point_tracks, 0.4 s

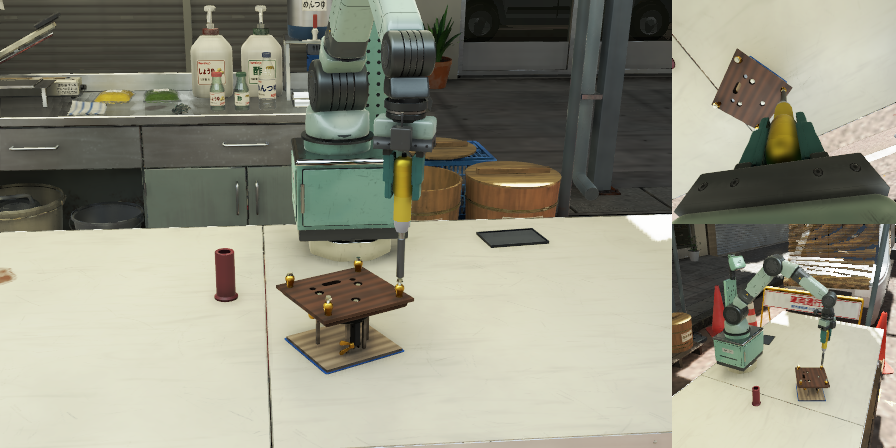R 111 -55 1392, -1 95 32, 97 9 -22, 34. Camera 707, 1 -94 -33
0: (404.6, 117.8, 1.354)
1: (385.7, 188.2, 1.398)
2: (418.2, 190.8, 1.386)

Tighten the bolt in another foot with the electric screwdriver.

0: (404.9, 120.0, 1.355)
1: (396.3, 191.1, 1.396)
2: (408.3, 192.0, 1.392)
